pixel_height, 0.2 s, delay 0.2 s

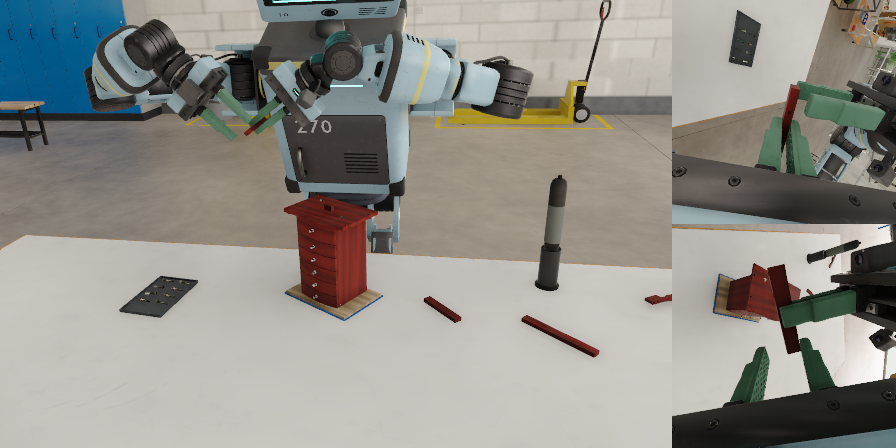R -191 215 1005, 70 70 -15, 69 -72 -12, 36. L -156 220 1035, -79 59 16, -58 -81 10, 7. Base. Camera 575, -1 38 92, 100 4 0

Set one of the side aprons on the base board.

R229130350469485494500 L257119362503500513493 B500500500
